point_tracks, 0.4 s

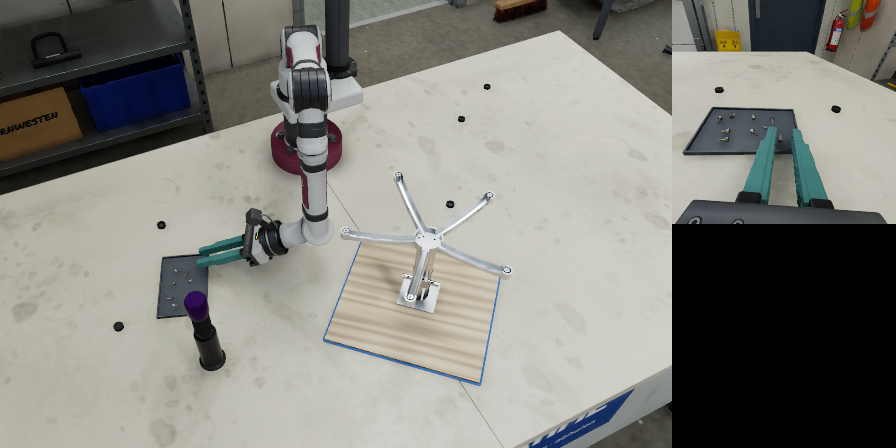R -265 66 1252, -93 24 27, 0 -75 66, 18. Camera 1014, 0 -66 -75
0: (257.2, 242.0, 1.220)
1: (202.5, 263.2, 1.239)
2: (205.1, 248.2, 1.264)

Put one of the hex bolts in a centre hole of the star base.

0: (256.6, 242.2, 1.220)
1: (202.1, 263.7, 1.240)
2: (204.6, 248.7, 1.265)
